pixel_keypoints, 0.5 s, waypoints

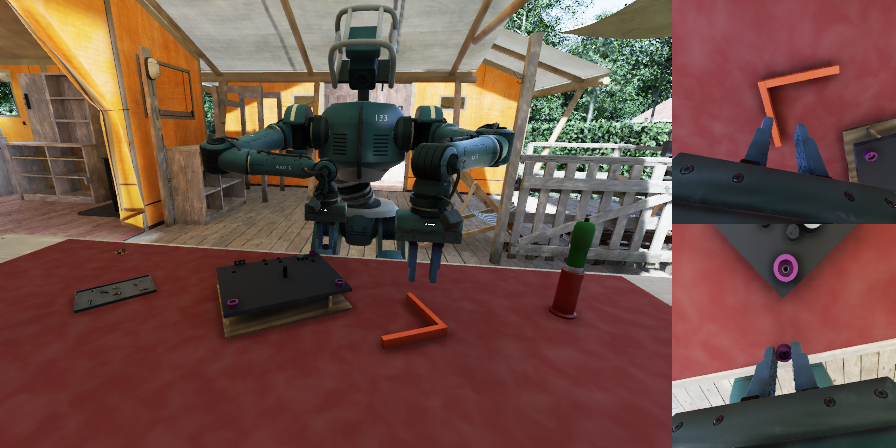R -29 57 880, -2 95 30, -99 -5 11, 18. L 162 95 582, -1 95 30, -99 -5 11, 27. Base. Camera 370, 2 -95 -30

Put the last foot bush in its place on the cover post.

R487453486492516487481515486 L606471502584562504612565500 B500500500
